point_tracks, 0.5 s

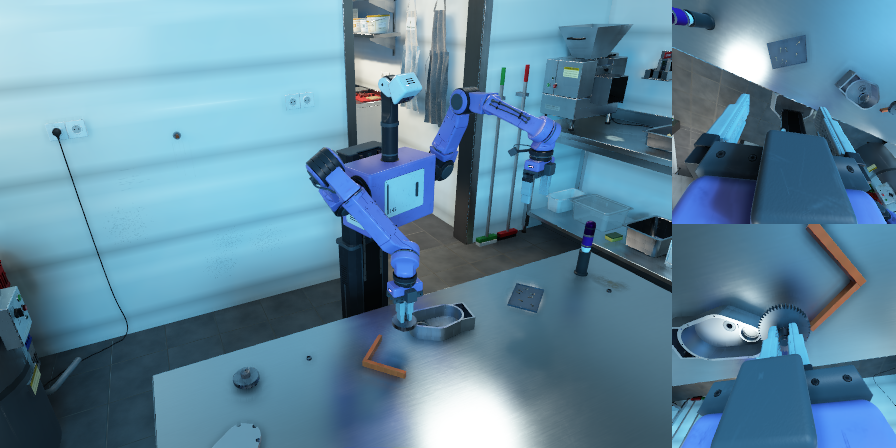R 206 277 1369, 5 90 43, -93 20 -30, 15. L 644 -94 1473, 5 90 43, -79 30 -53, 94. Base. Camera 964, -5 -90 -43
0: (403.8, 281.4, 1.317)
1: (408.6, 313.6, 1.374)
2: (398.1, 316.7, 1.363)
10: (539.1, 158.3, 1.422)
11: (523.8, 198.7, 1.442)
12: (543.5, 189.5, 1.503)
base: (0.000, 0.000, 0.000)

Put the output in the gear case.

0: (423.5, 271.2, 1.387)
1: (425.1, 302.9, 1.442)
2: (419.6, 304.5, 1.436)
10: (539.0, 158.1, 1.422)
11: (523.7, 198.5, 1.443)
12: (543.4, 189.3, 1.504)
